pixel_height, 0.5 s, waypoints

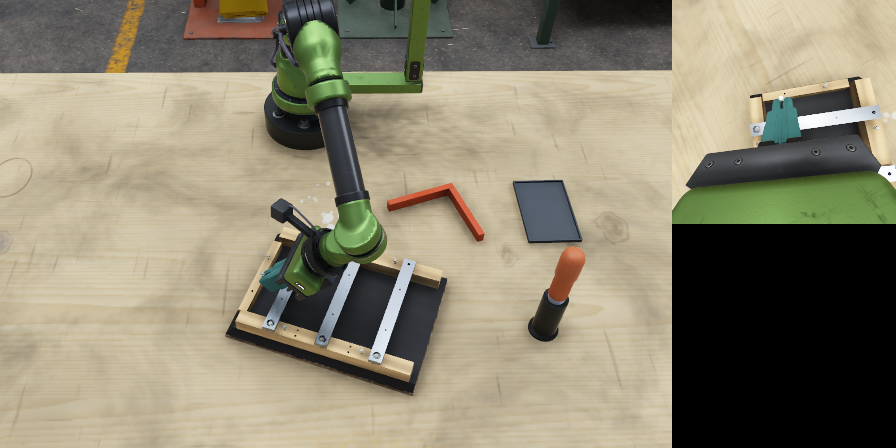R -99 896 638, -61 76 22, 33 0 94, 2. Camera 983, 0 77 64, 100 0 0

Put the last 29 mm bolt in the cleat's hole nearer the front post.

R269280084500500500498
